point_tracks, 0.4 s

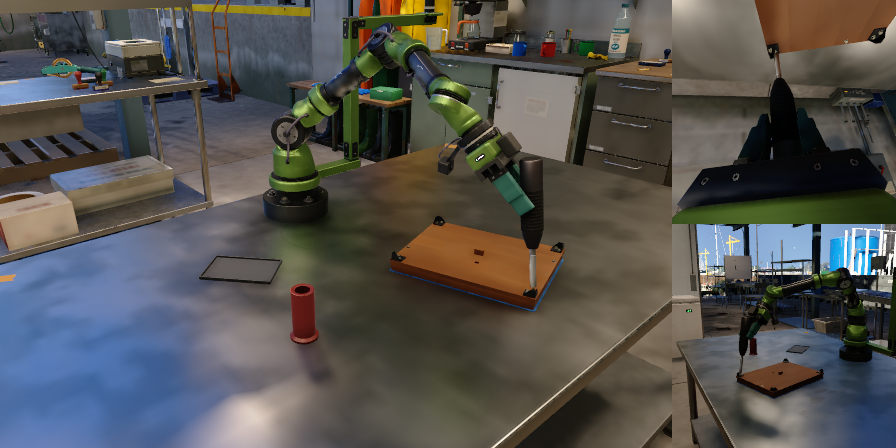R 324 -38 911, 59 81 -4, 50 -33 80, 37. Camera 534, -2 -91 -40
0: (482.8, 144.4, 0.915)
1: (521.3, 205.9, 0.888)
2: (528.7, 195.9, 0.934)

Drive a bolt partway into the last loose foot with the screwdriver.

0: (482.3, 145.4, 0.915)
1: (521.9, 205.7, 0.891)
2: (528.1, 197.3, 0.929)
